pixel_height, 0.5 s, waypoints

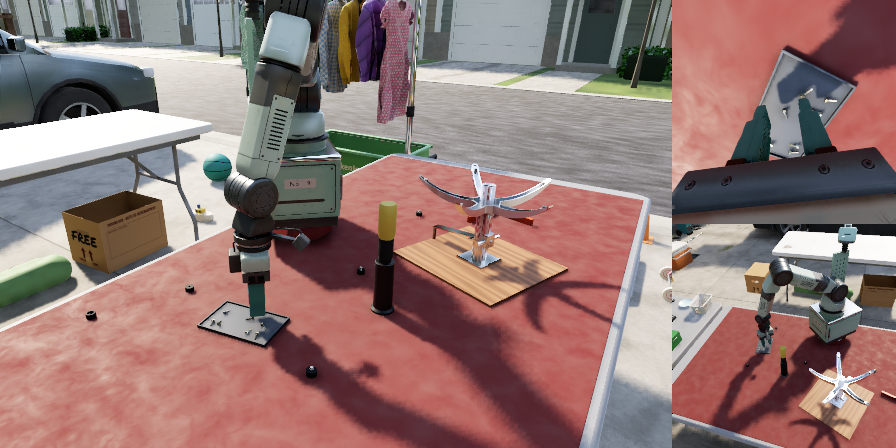R -146 509 790, -1 100 0, 21 0 -98, 34. Camera 548, 0 40 92, 100 -1 0

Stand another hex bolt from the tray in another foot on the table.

R256303036500500499495
